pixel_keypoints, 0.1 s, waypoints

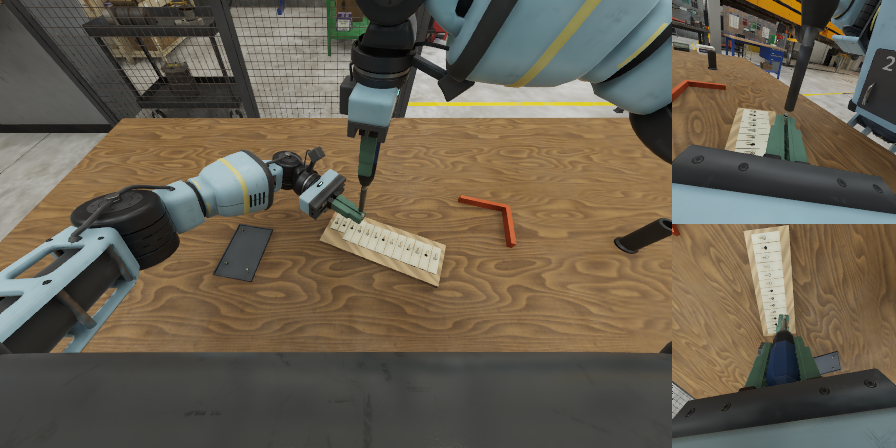R 51 -102 361, 0 58 82, -29 78 -55, 28. L 49 -17 486, 80 53 -26, -59 66 -47, 2. Base. Head 0 55. Camera 1265, 0 -57 -82

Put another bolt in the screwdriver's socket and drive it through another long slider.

R546289506535404484532415527 L478445500517493498525480504 B500500500 E498499
